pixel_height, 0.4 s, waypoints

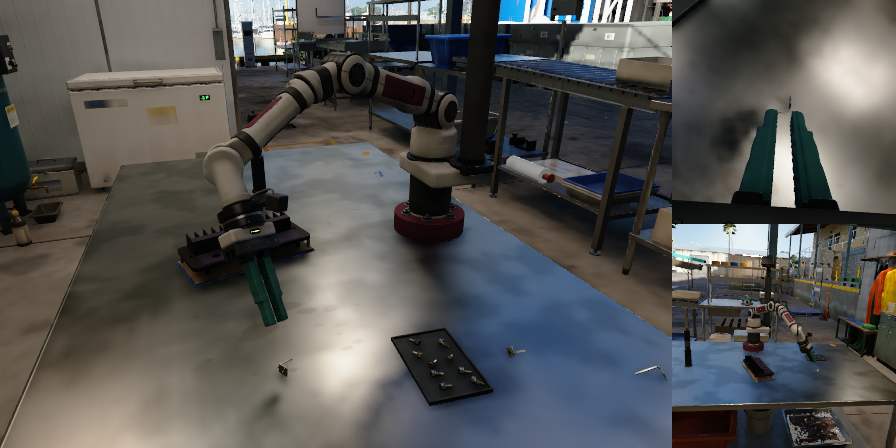R -100 403 591, 31 83 -46, -66 -16 -74, 12. Camera 480, -1 40 92, 100 2 0

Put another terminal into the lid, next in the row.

R278339055494498496500
